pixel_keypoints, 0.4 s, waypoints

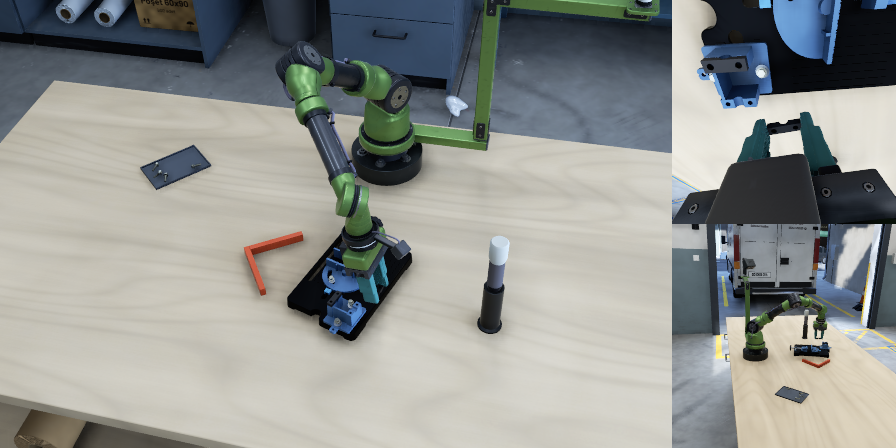R 77 124 1585, 22 76 62, 42 -64 64, 36. Camera 1287, -5 -71 -70

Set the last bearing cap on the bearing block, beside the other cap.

R500540489512615496517604481
